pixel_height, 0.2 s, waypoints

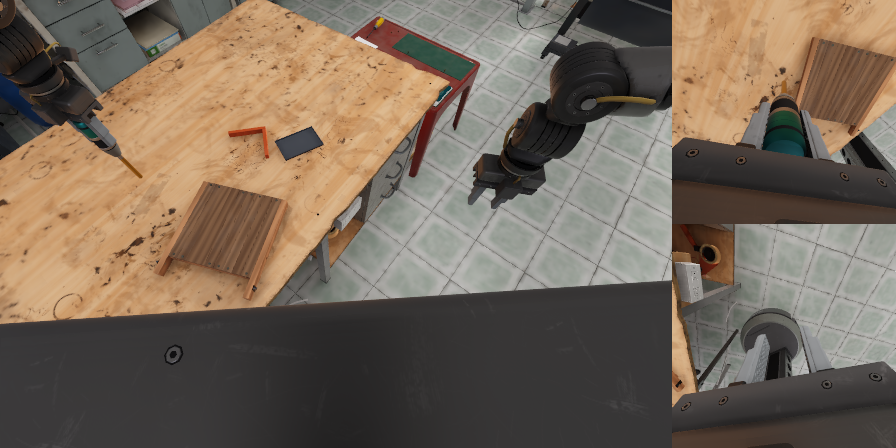R 326 550 324, -1 100 -2, 98 1 -20, 40. L -513 482 443, 0 100 -1, 96 -1 -28, 35. Base. Camera 801, 0 90 44, 100 0 0

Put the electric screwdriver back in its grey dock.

R478197251500497500500 L091141320501498500485 B500500518
